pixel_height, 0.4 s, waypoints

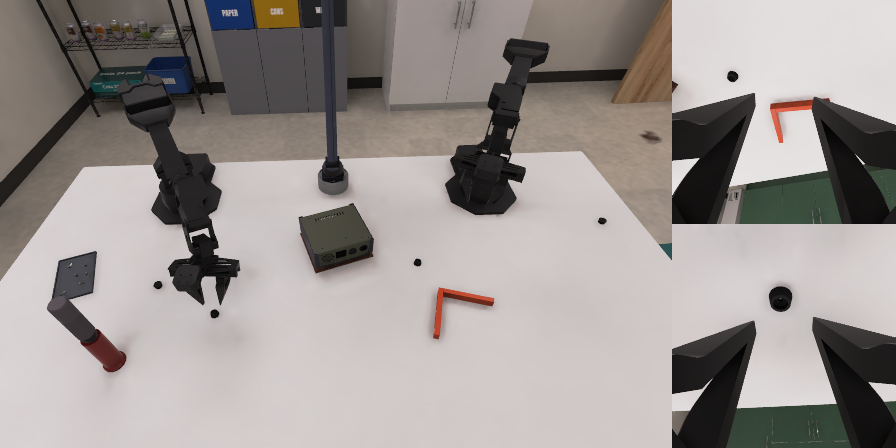R -312 758 495, -1 94 -35, 100 1 -2, 40. L 328 621 677, -11 97 -23, 90 0 -44, 40. Camera 810, -2 71 70, 100 2 0

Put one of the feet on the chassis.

R211302042501501500500 L477200189500500500500
